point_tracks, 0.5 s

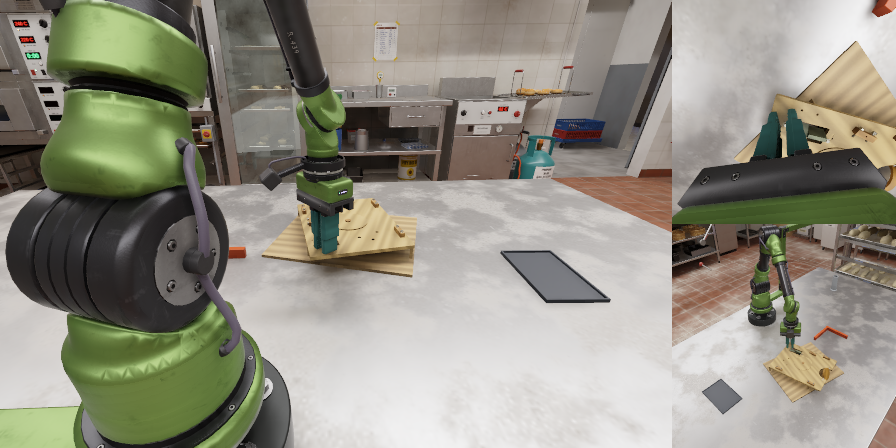R -19 34 550, 1 90 43, -63 -33 71, 13. Camera 314, -1 -90 -43
0: (322.4, 176.3, 0.499)
1: (330.1, 245.5, 0.539)
2: (318.9, 238.6, 0.562)

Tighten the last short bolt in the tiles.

0: (323.5, 176.7, 0.497)
1: (333.4, 244.8, 0.541)
2: (317.5, 240.5, 0.556)
